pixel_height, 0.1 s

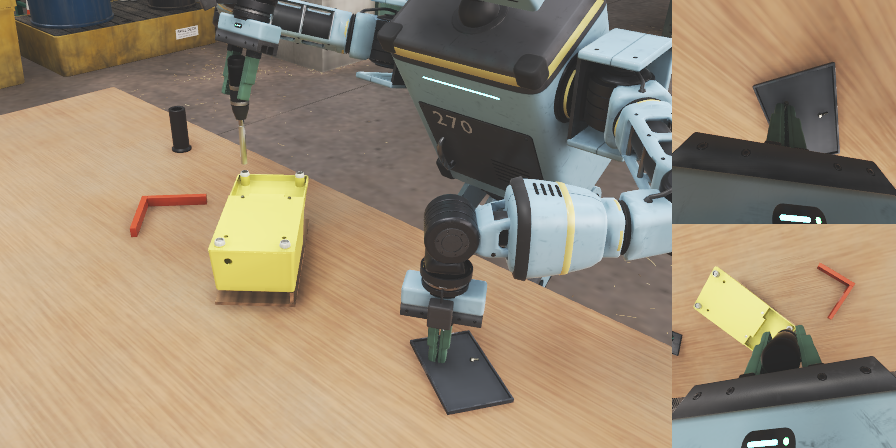R -173 378 1101, -24 94 -26, -73 0 69, 32. L 148 641 727, 0 100 0, 97 0 -26, 2. Base. Camera 656, 0 51 86, 100 0 0

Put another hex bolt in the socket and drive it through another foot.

R235089279500500500468 L437351014500500500503
